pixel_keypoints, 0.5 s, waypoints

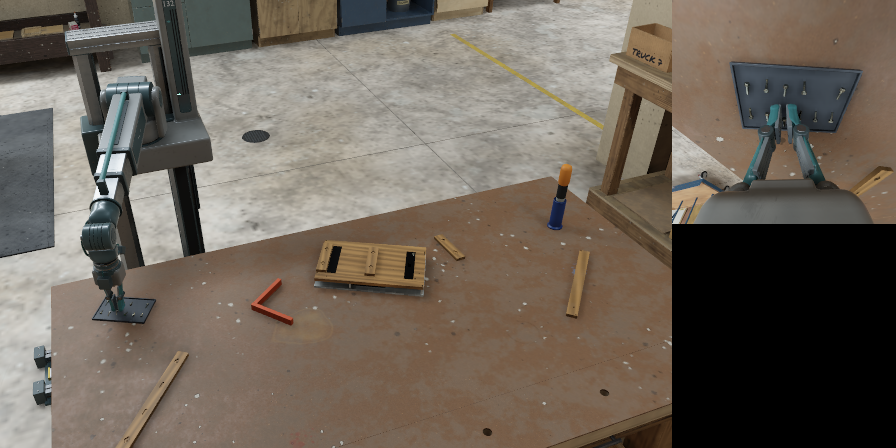R -599 222 1790, 2 83 56, 100 0 -3, 6. Base. Camera 1209, -2 -83 -56

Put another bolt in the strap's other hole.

R337560486352596503357596501 B500500500
